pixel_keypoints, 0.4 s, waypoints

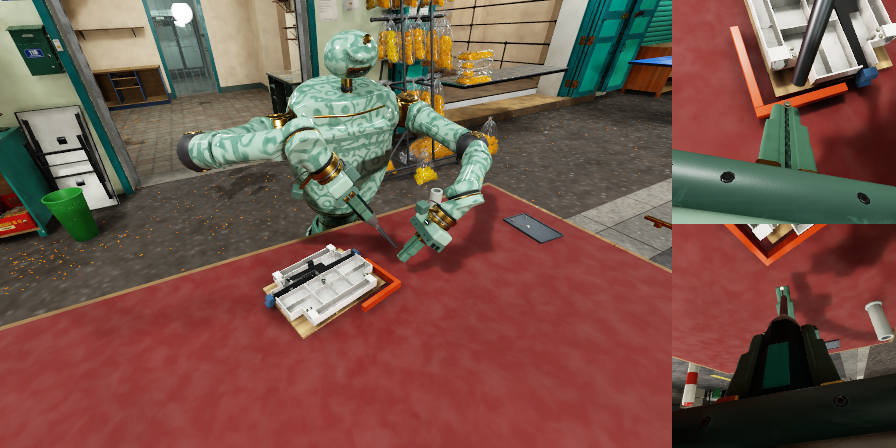R 63 -31 693, 61 61 52, -23 -49 84, 33. L 176 83 788, -61 72 34, -17 -53 83, 2. Base. Camera 598, -5 -83 -55

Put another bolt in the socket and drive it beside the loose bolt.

R496426505529483524527477484 L604496500571543497573548505 B500500500
